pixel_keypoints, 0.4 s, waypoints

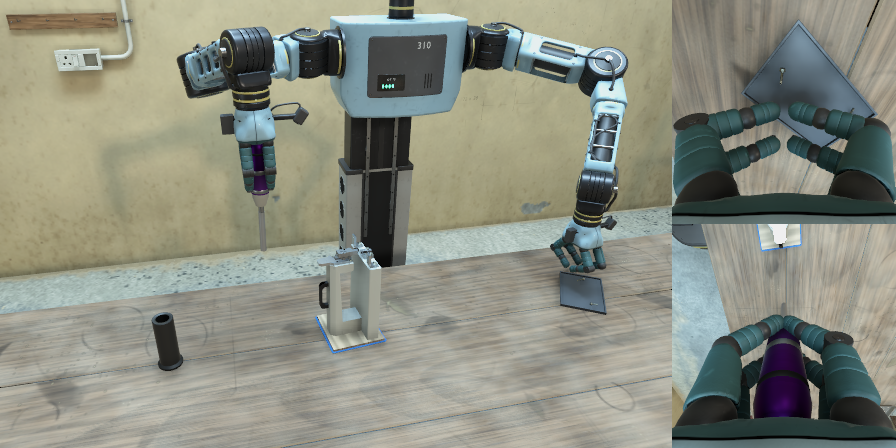R -134 -73 893, 2 89 46, 22 44 -87, 0, tips 20 -7 130, 19 5 131, -19 9 129, -19 -9 129. L 574 113 1232, 1 88 47, 36 44 -82, 6, tips 19 11 109, 19 -11 109, -19 -11 109, -19 11 109. Base. Camera 709, 0 -89 -46

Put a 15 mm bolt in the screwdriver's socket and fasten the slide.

R417334500423432500424439500t499508496i500485492m500489495r500512495 L746513510740582507730572512t500500499i500500500m500500500r500500500
